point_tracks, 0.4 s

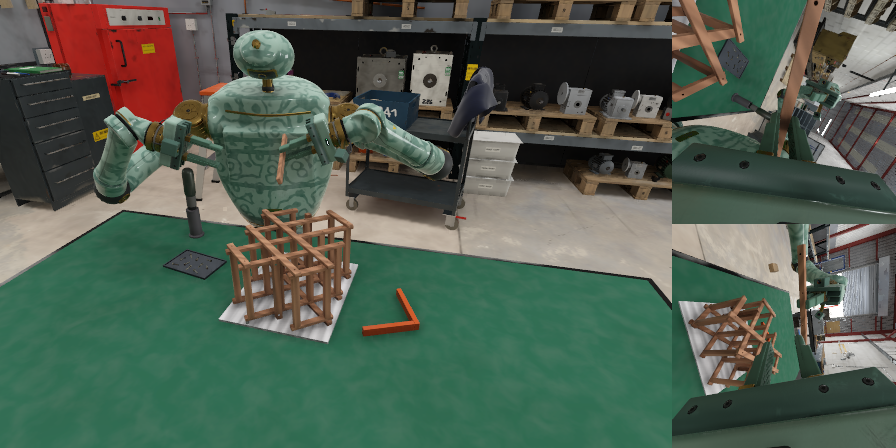R -290 -163 932, 94 29 16, 33 -83 -44, 30. L -122 -175 950, -94 31 15, -34 -75 -56, 13. Base. Camera 628, 2 -88 -47
0: (164.1, 139.1, 0.912)
1: (212.7, 164.8, 0.943)
2: (216.8, 145.7, 0.921)
10: (331.2, 135.1, 0.932)
11: (282.5, 146.0, 0.941)
12: (288.1, 157.6, 0.960)
base: (0.000, 0.000, 0.000)

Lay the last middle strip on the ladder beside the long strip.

0: (146.7, 132.3, 0.902)
1: (188.4, 169.8, 0.945)
2: (198.1, 153.8, 0.927)
10: (329.7, 129.4, 0.915)
11: (287.7, 155.7, 0.942)
12: (293.0, 161.2, 0.954)
